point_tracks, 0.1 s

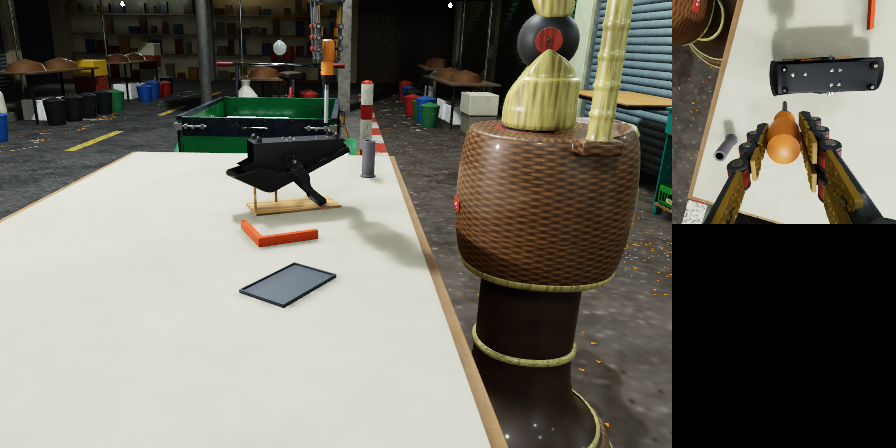R -21 -424 1365, -1 94 33, -92 12 -36, 36. Base. Camera 400, 1 -95 -31
0: (326.6, -0.7, 1.325)
1: (336.9, 51.5, 1.375)
2: (315.8, 51.6, 1.355)
base: (0.000, 0.000, 0.000)

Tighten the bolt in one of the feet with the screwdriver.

0: (325.9, -0.1, 1.322)
1: (333.2, 52.3, 1.368)
2: (317.9, 52.3, 1.354)
